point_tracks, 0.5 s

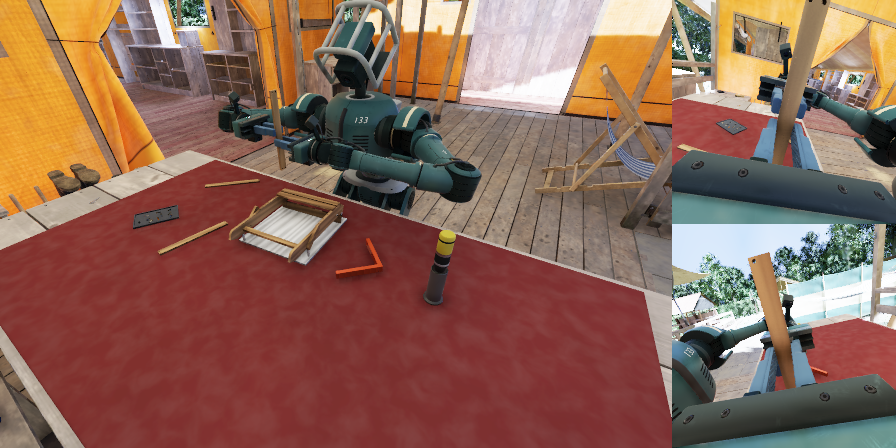R -176 -271 874, 83 30 -47, -56 48 -67, 21. L -158 -241 880, -82 -32 47, 57 -48 67, 21. Base. Camera 598, -2 -82 -57
0: (246.1, 123.8, 0.931)
1: (279.4, 127.9, 0.888)
2: (269.5, 131.8, 0.860)
10: (313.3, 148.8, 0.823)
11: (285.9, 138.5, 0.894)
12: (276.2, 142.6, 0.866)
base: (0.000, 0.000, 0.000)

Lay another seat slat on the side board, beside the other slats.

0: (246.3, 123.7, 0.931)
1: (278.7, 128.2, 0.886)
2: (270.3, 131.4, 0.863)
10: (313.3, 148.9, 0.823)
11: (287.5, 137.8, 0.898)
12: (274.5, 143.3, 0.862)
